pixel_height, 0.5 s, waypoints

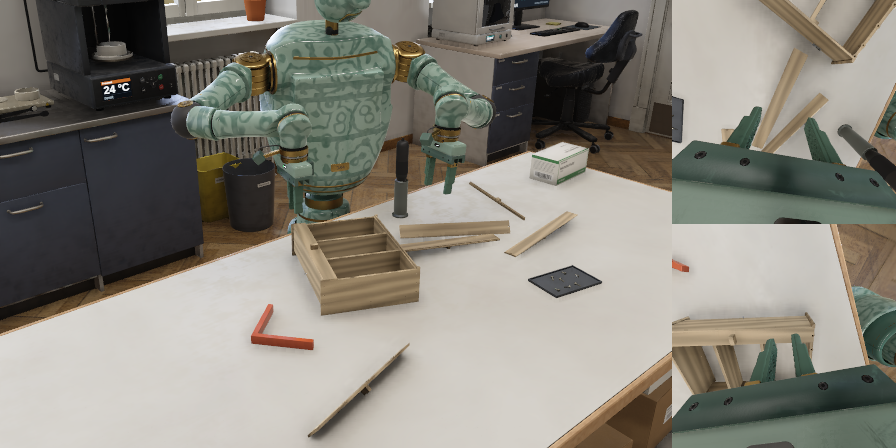R -101 672 1599, 1 100 -1, -44 1 90, 22. L 257 648 1678, -9 100 -3, -57 -3 82, 61. Base. Camera 834, 0 41 91, 100 0 0

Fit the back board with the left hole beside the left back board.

R289199167501492500500 L429202140502523490500
